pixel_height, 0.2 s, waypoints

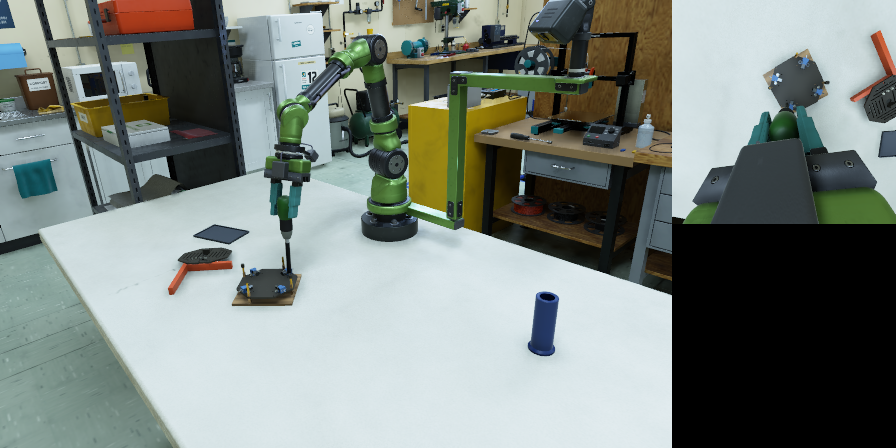R -145 394 1042, -16 96 -23, -91 -6 40, 36. Camera 590, -2 38 92, 100 6 0

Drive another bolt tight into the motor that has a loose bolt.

R283212192500500500464
